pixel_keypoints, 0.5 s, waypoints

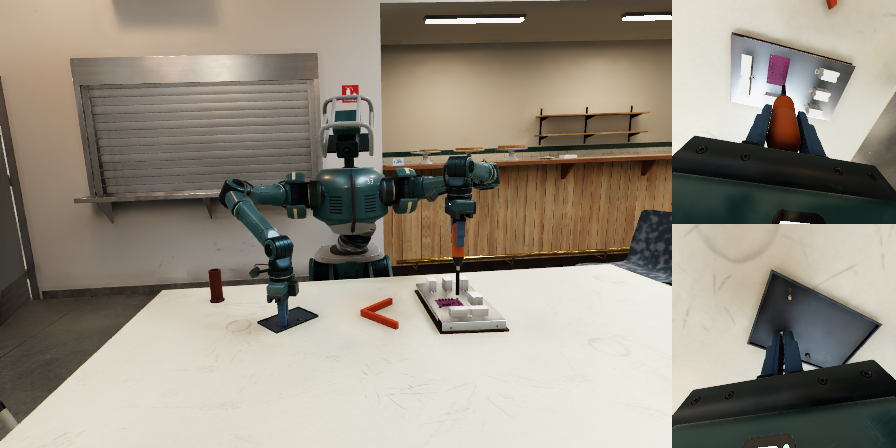R -145 269 1084, 4 98 18, 18 -18 97, 4. L 347 48 1109, 3 98 18, 0 -18 98, 34. Base. Camera 467, -4 -98 -18

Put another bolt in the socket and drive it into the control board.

R443582500446645504448642497 L621461501619522485621525515 B500500500
